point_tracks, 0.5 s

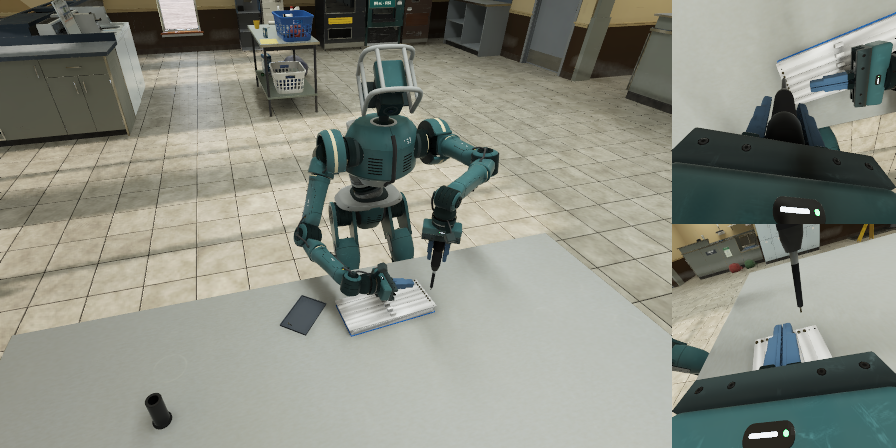R 241 196 1307, 94 4 35, 27 55 -79, 1. L 312 99 1227, 0 82 57, -97 -13 20, 35. Base. Camera 999, 0 -82 -57
0: (375.5, 282.8, 1.265)
1: (406.9, 280.4, 1.315)
2: (409.5, 284.5, 1.299)
10: (441.8, 223.4, 1.158)
11: (427.0, 253.9, 1.232)
12: (445.1, 256.5, 1.221)
base: (0.000, 0.000, 0.000)

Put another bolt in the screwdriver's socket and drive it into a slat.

0: (381.8, 283.6, 1.208)
1: (403.2, 296.1, 1.283)
2: (405.7, 300.4, 1.267)
10: (443.4, 233.6, 1.166)
11: (434.3, 264.2, 1.237)
12: (440.9, 265.2, 1.233)
